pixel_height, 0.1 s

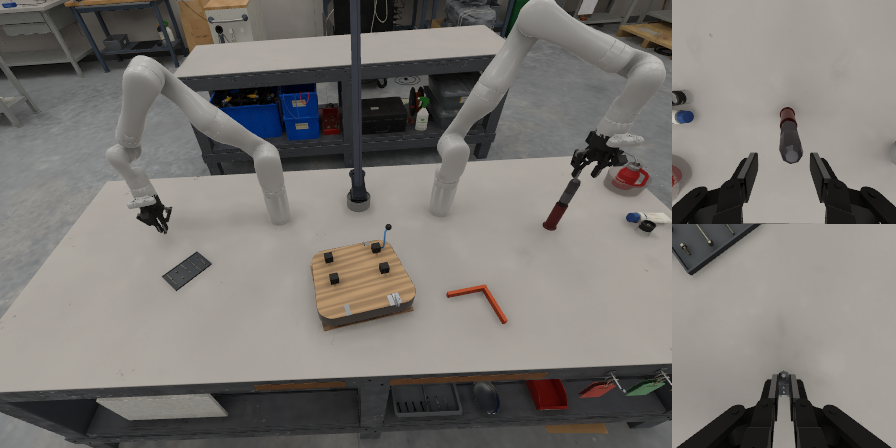R -728 873 895, 4 99 -13, -96 0 -28, 11. L 788 668 871, 0 100 1, -100 0 -2, 56. Camera 929, -3 71 71, 100 5 0

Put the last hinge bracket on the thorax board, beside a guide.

R159229063478502495495 L586171261
